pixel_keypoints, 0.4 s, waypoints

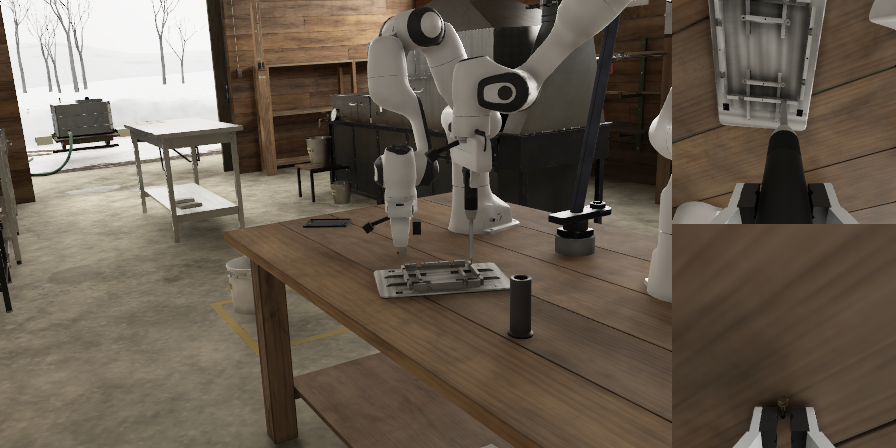R 185 70 1788, 6 97 25, 14 -25 96, 9. L 320 -103 1536, 4 97 23, -12 -23 97, 32. Camera 523, -6 -97 -24

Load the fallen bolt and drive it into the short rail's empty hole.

R564473500565539498565533502 L633360500631435491634437510
